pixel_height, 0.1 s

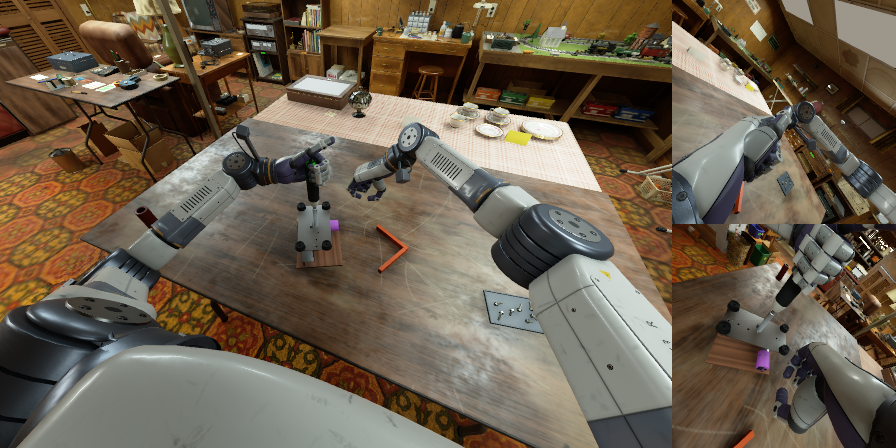R 85 478 505, 0 100 0, -96 0 29, 7, tips 18 31 106, 18 63 108, 6 44 74, -10 40 66, -21 39 60. L -8 331 426, 80 2 -60, -60 2 -80, 0, tips 65 -95 79, 22 -35 64, 5 -34 67, -11 -33 67, -28 -42 73. Base. Head 22 49. Camera 650, 0 76 65, 100 0 0

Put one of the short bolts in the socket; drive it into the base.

R364199172500500500501t500500501i500501500m500500500r500500500l500500500 L331175319500500500500t499499500i500497495m500496493r500497495l500500498 E499500
